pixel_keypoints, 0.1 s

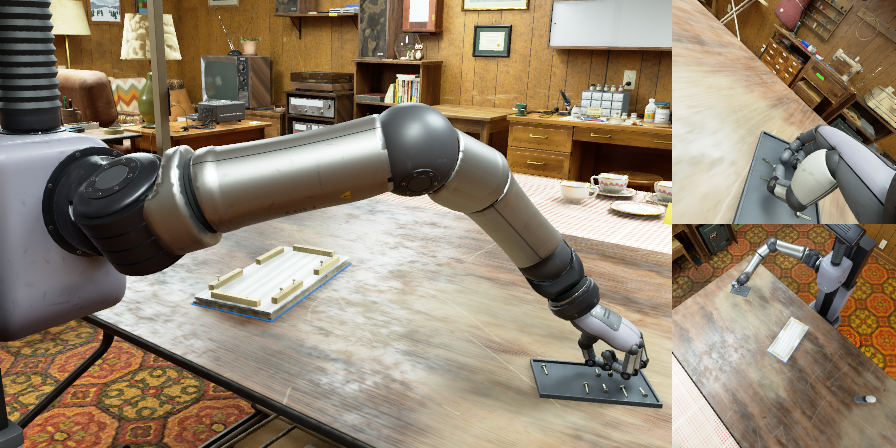R 371 201 867, 10 88 47, 87 15 -47, 0, tips 15 30 91, 15 49 91, 5 37 62, -8 34 56. Base. Camera 438, 1 -96 -27

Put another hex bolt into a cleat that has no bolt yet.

R780616512763720511779727511t500501499i500500500m500500500r500500500 B500500500
